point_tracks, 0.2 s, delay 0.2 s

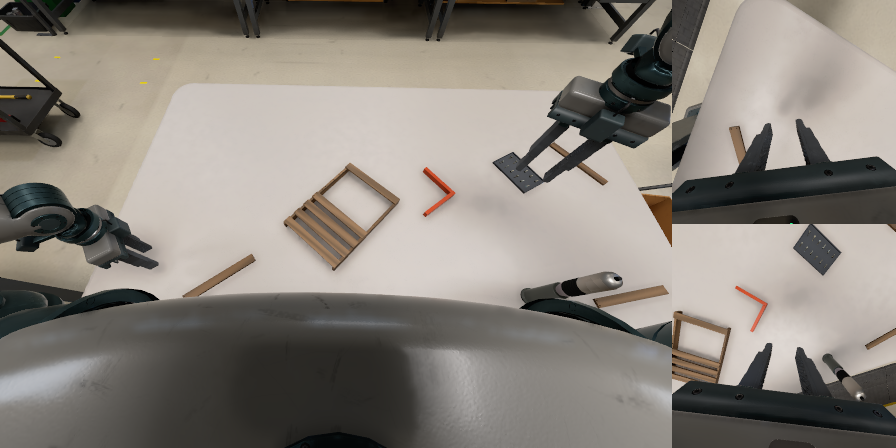R 414 -113 505, 0 42 91, 85 48 -22, 44. L -495 85 643, -1 42 91, -57 -75 34, 44. Base. Camera 702, 0 -42 -91
0: (590.9, 121.6, 0.396)
1: (519.9, 161.5, 0.512)
2: (551.7, 174.7, 0.498)
10: (108.8, 238.6, 0.534)
11: (143.1, 245.7, 0.654)
12: (150.7, 265.0, 0.632)
base: (0.000, 0.000, 0.000)

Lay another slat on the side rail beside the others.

0: (590.6, 121.5, 0.395)
1: (519.7, 161.4, 0.511)
2: (551.6, 174.7, 0.497)
10: (108.7, 238.7, 0.535)
11: (143.0, 245.7, 0.654)
12: (150.5, 265.0, 0.632)
base: (-0.009, -0.057, 0.000)
